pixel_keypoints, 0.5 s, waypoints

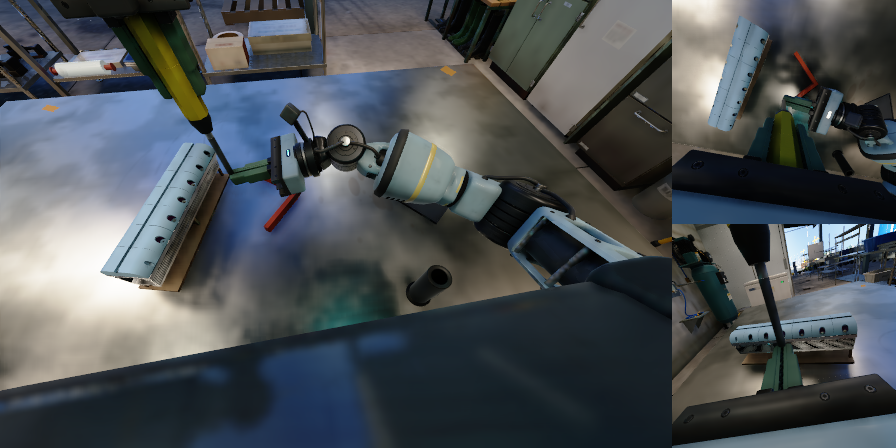R -184 -90 424, -97 22 6, -16 -85 51, 2. L -197 -177 284, 2 52 85, 99 -15 7, 30. Base. Camera 1211, 0 -52 -85

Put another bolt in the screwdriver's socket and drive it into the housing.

R463404498402431500403422493 L253098486352286487335288494
